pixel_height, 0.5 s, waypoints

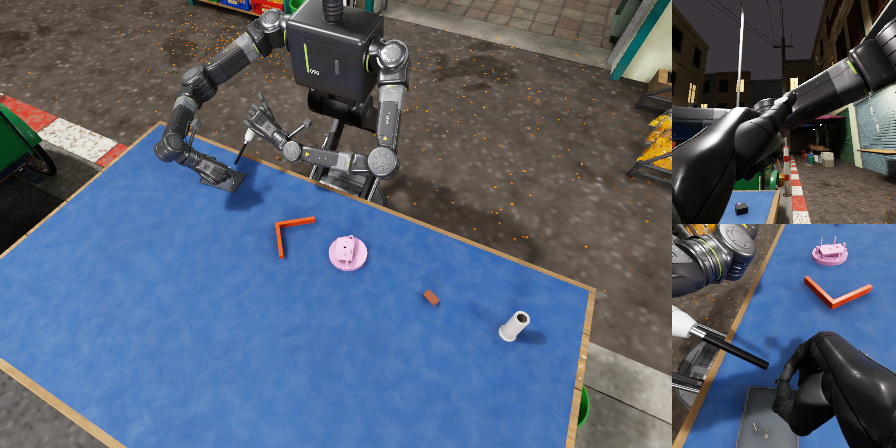R -379 978 940, 18 80 57, 82 20 -54, 0, tips 18 39 106, 19 51 108, 6 45 63, -11 43 56, -22 42 51. L -289 881 1130, -48 29 83, 58 82 4, 0, tips 67 -95 80, 22 -48 87, 5 -40 80, -11 -37 75, -29 -48 76. Base. Camera 1065, -1 81 59, 100 1 0

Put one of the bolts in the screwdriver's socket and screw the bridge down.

R228170086501500500500t500505497i501494496m500500500r500500500l500500500 L255112183499500501500t498499500i500501495m500499496r499500496l500500498 B500500500
